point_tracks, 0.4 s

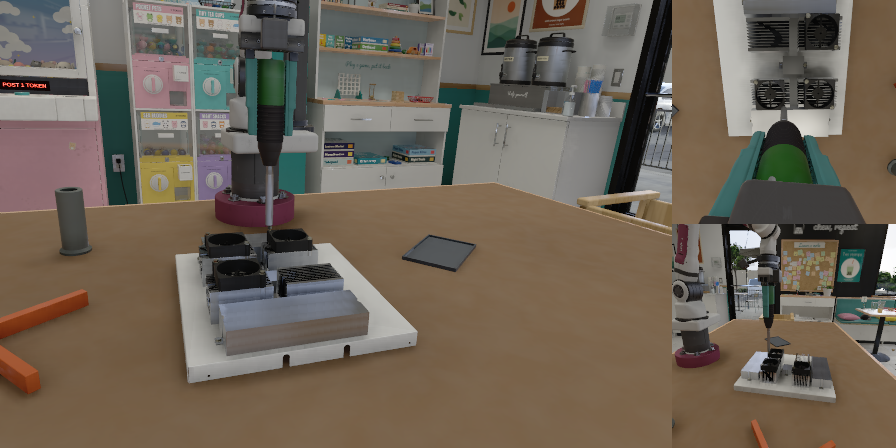R -91 -135 641, -5 95 30, -97 2 -25, 37. Camera 298, 5 -95 -30
0: (270.4, 32.2, 0.605)
1: (289.8, 126.1, 0.648)
2: (248.4, 124.9, 0.634)

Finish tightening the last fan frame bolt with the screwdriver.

0: (270.0, 34.2, 0.606)
1: (285.9, 127.8, 0.648)
2: (251.6, 126.8, 0.636)
